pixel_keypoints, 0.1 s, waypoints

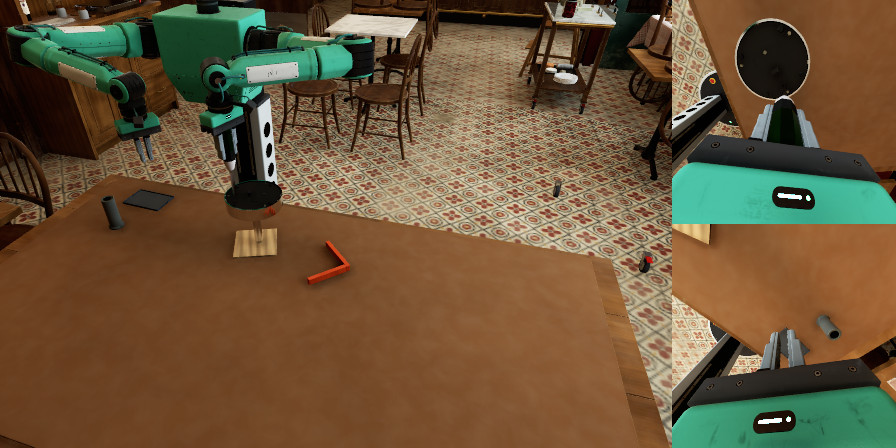R -567 -201 1320, 0 81 59, -79 36 -50, 12. L -294 -195 1197, -1 80 59, -56 49 -67, 33. Base. Camera 864, 0 -81 -59

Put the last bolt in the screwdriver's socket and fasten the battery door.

R301342500 L386331503389397512395392494 B500499500
